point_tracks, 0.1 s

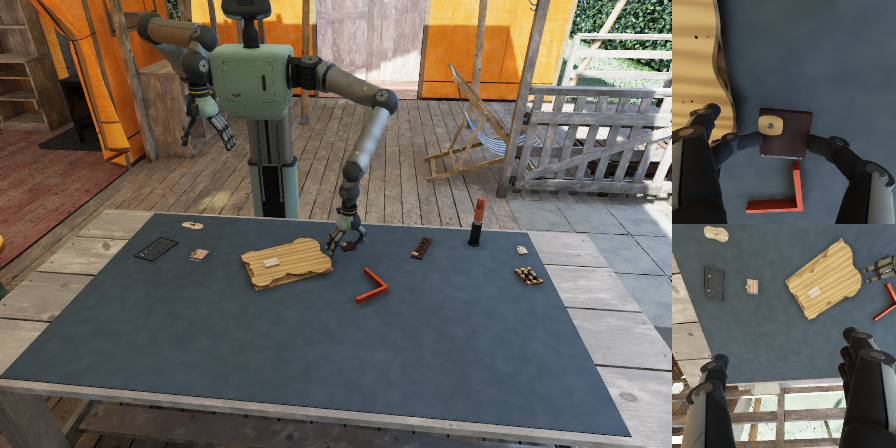R -402 -255 1344, 0 86 52, 99 6 -9, 126, tips 0 -75 145, 23 74 147, 0 74 147, -23 74 147. L 47 86 1653, -1 87 49, 93 -17 31, 45, tips 0 32 129, 23 -78 145, 0 -30 131, -23 -77 145. Base. Camera 987, 0 -86 -52
0: (200.3, 103.1, 1.282)
1: (184.1, 140.6, 1.351)
2: (229.2, 142.4, 1.337)
3: (0.000, -0.075, 0.145)
4: (0.023, 0.074, 0.147)
5: (0.000, 0.074, 0.147)
6: (-0.023, 0.074, 0.147)
10: (347.9, 218.1, 1.594)
11: (355.0, 243.9, 1.663)
12: (339.3, 247.0, 1.642)
13: (0.000, 0.032, 0.129)
14: (0.023, -0.078, 0.145)
15: (0.000, -0.030, 0.131)
16: (-0.023, -0.077, 0.145)
base: (0.000, 0.000, 0.000)

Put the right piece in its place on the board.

0: (200.3, 103.2, 1.282)
1: (184.1, 140.6, 1.351)
2: (229.2, 142.4, 1.338)
10: (343.7, 217.7, 1.592)
11: (349.6, 244.3, 1.656)
12: (336.9, 245.8, 1.647)
13: (0.000, 0.023, 0.126)
15: (0.000, -0.016, 0.125)
